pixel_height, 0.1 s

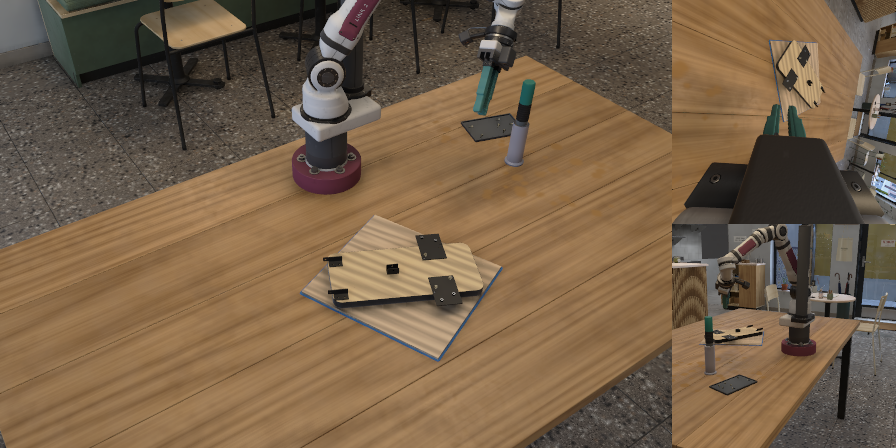R 308 801 1309, -27 73 -63, -61 -64 -48, 11. Camera 1045, 0 65 76, 100 0 0

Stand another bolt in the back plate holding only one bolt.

R484101243503512486500
